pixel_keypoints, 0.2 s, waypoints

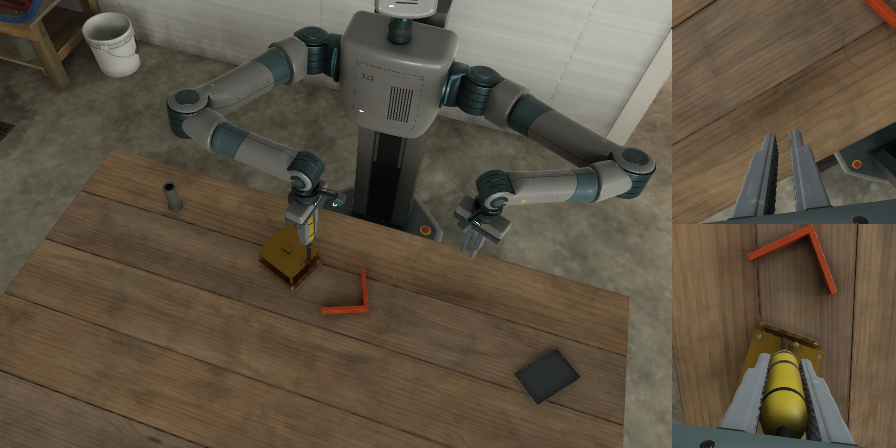R -74 27 1495, -2 57 82, -48 72 -51, 31. L 349 68 1481, -3 57 82, -77 -54 35, 14. Base. Camera 1468, 2 -57 -82

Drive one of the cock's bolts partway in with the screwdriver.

R469476500472510496467518506 L642499500626532500637543500 B500500500
